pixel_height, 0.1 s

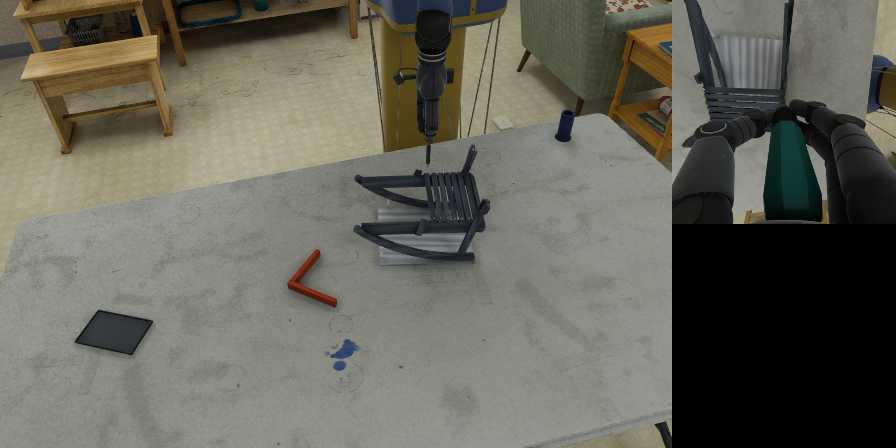R 171 772 1200, 0 100 3, 4 -3 100, 17, tips 0 -23 176, 15 16 177, -15 19 177. Base. Camera 1038, -5 66 75, 100 7 0

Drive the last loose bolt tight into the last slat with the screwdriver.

R428128265500500500485t500521491i500484493m500483493 B500500500
